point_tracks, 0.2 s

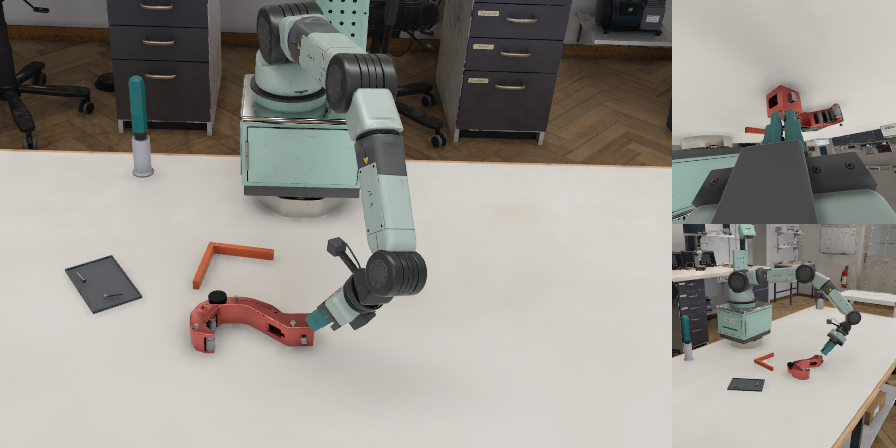R -32 165 1587, -56 40 73, -58 43 -69, 8. Camera 1091, 5 -83 -56
0: (356.7, 294.8, 1.500)
1: (321.5, 314.2, 1.597)
2: (311.7, 322.5, 1.578)

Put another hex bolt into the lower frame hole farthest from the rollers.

0: (356.5, 297.6, 1.503)
1: (320.9, 317.2, 1.600)
2: (312.0, 324.8, 1.582)
